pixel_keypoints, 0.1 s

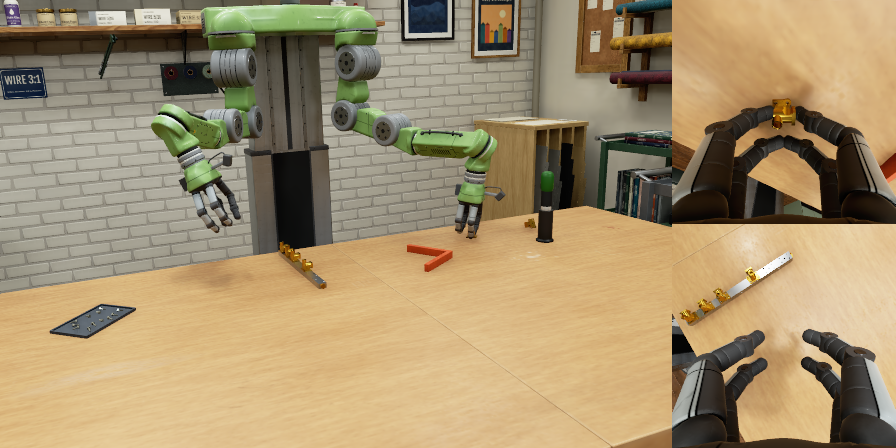R -260 -8 1382, 46 88 15, -16 25 -96, 41, tips 19 -29 146, 18 29 146, -18 28 147, -18 -29 147. L 380 22 1708, -8 95 30, -44 24 -87, 18, tips 19 17 146, 18 -17 146, -18 -6 142, -18 6 142. Base. Camera 1242, -5 -97 -25

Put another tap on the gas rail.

R365426500394488502384499498t500499500i500500500m500500500r500499500 L635440497628502500630499493t500484493i500524490m500511495r500489495 B500500500
